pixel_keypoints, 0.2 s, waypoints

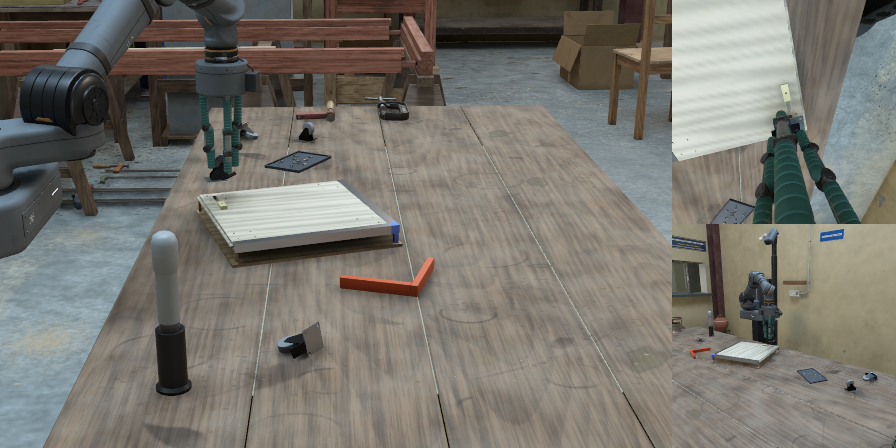R -218 -121 1968, -1 95 32, -66 24 -71, 37. Base. Camera 649, -1 -94 -33

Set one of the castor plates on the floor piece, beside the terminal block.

R387328502398413501380422504
